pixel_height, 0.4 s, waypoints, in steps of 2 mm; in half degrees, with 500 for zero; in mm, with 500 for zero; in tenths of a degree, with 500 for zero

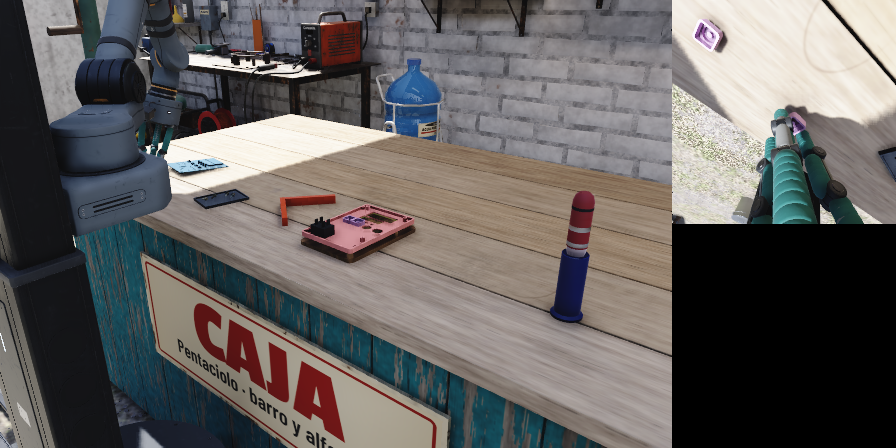R -483 435 1386, -25 94 -21, 73 33 61, 27. Base. Camera 1242, -1 38 92, 100 2 0

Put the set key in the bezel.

R194177411501540494493
